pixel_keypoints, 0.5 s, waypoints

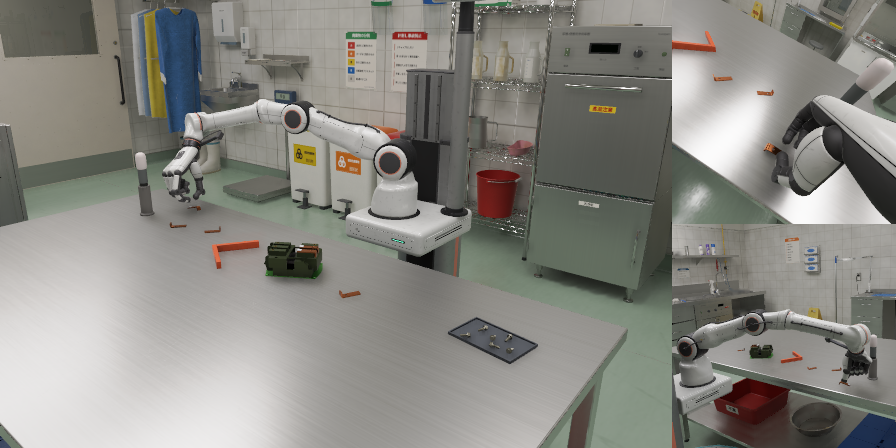R -504 -78 1988, 21 96 19, -54 27 -80, 6, tips 24 46 155, 25 87 157, 9 62 105, -14 57 94, -30 55 84. Base. Camera 598, -1 -95 -33

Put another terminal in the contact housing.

R351424499361474496358476501t500500500i500500500m500500500r500500500l500500500 B500500500
